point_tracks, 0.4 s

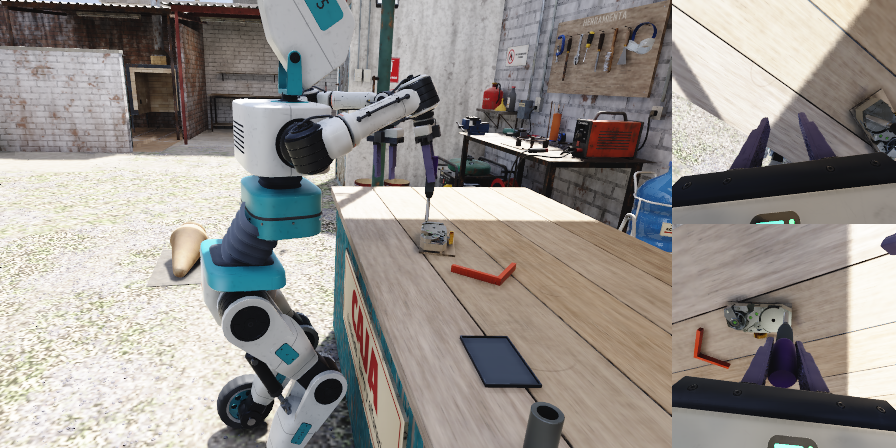R 307 -150 1400, 20 95 23, 34 -28 90, 36. L 175 -178 1582, 2 95 33, 75 20 -63, 50. Base. Camera 479, 3 -95 -31
0: (425.3, 138.6, 1.373)
1: (429.8, 177.7, 1.375)
2: (432.3, 174.4, 1.425)
10: (384.0, 140.3, 1.543)
11: (391.6, 175.0, 1.561)
12: (375.7, 172.5, 1.604)
base: (0.000, 0.000, 0.000)

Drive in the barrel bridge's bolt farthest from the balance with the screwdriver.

0: (425.1, 141.1, 1.375)
1: (429.8, 179.8, 1.382)
2: (431.8, 177.1, 1.423)
10: (384.1, 140.4, 1.543)
11: (391.7, 175.1, 1.561)
12: (375.8, 172.6, 1.604)
